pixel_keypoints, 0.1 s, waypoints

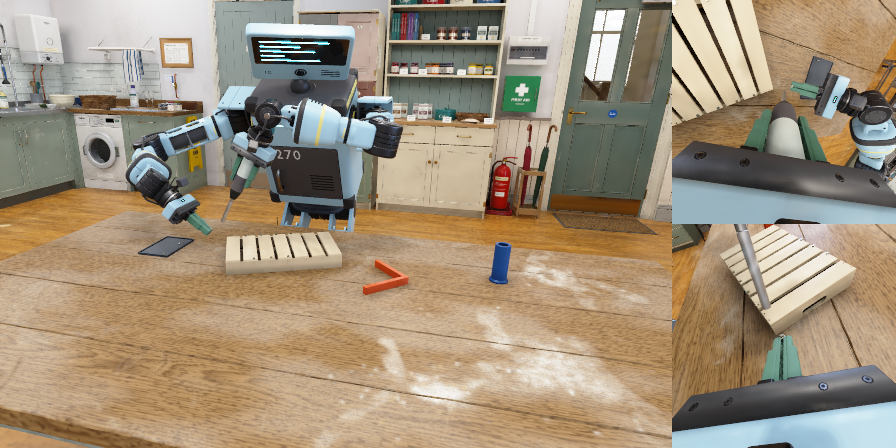R -382 18 1318, 76 65 3, -22 30 -93, 2. L -268 -124 1253, -45 81 38, -86 -51 5, 35. Base. Camera 491, 2 -95 -31

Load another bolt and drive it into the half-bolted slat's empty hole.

R337468500370507497367508503 L416383497390429496404443497 B500500500
